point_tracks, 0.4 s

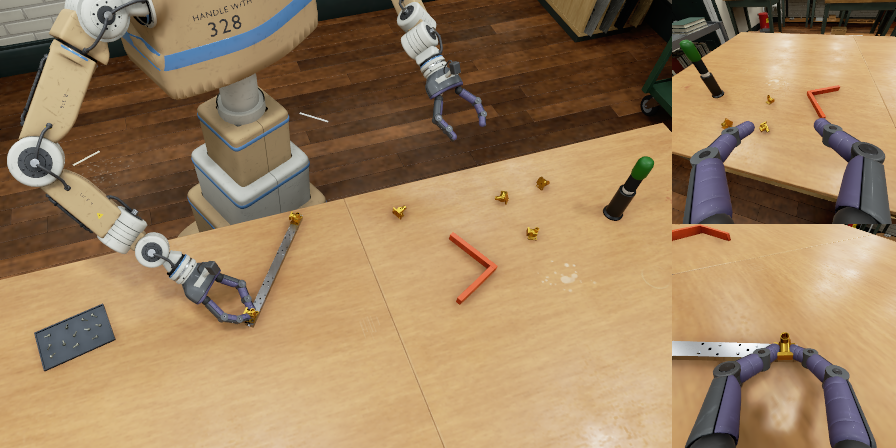R -192 188 1224, 77 58 27, -34 73 -59, 5, tips 0 -11 145, 0 10 146. L 306 -225 1332, 46 89 -6, -85 42 -31, 70, tips 0 44 146, 0 -43 147. Base. Camera 1131, 1 -59 -81
0: (199.1, 279.7, 1.192)
1: (248.3, 305.6, 1.232)
2: (243.3, 315.1, 1.217)
3: (0.000, -0.011, 0.145)
4: (0.000, 0.010, 0.146)
10: (441.5, 82.2, 1.339)
11: (450.6, 134.1, 1.318)
12: (480.6, 119.9, 1.346)
13: (0.000, 0.044, 0.146)
14: (0.000, -0.043, 0.147)
base: (0.000, 0.000, 0.000)

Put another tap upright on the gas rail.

0: (199.4, 280.2, 1.194)
1: (250.7, 301.9, 1.240)
2: (241.2, 320.0, 1.213)
3: (0.000, -0.024, 0.146)
4: (0.000, 0.021, 0.146)
10: (441.4, 82.3, 1.339)
11: (450.5, 134.2, 1.318)
12: (480.7, 119.9, 1.346)
